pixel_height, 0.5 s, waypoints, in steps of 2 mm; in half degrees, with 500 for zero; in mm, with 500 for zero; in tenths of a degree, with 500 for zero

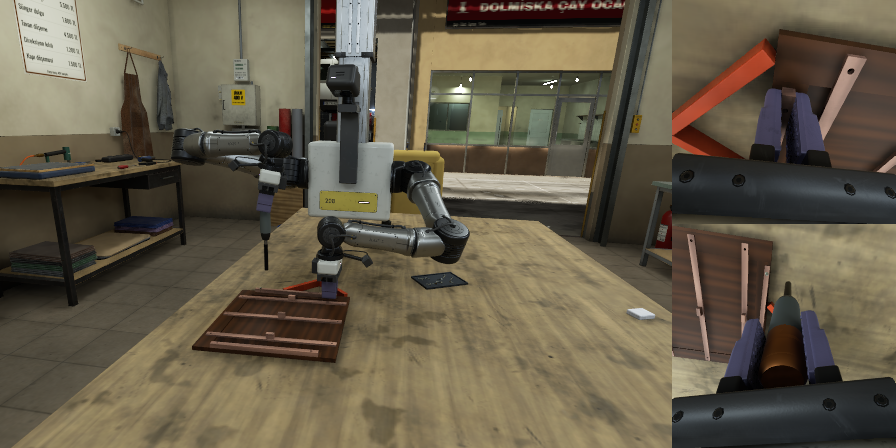R -196 225 1056, -20 98 -4, -18 0 98, 30. L -8 447 980, 0 100 1, -17 1 -99, 9. Base. Camera 1235, 1 25 97, 100 -2 0

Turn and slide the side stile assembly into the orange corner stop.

R264205505500500500470 L329292392500500500491 B500500500
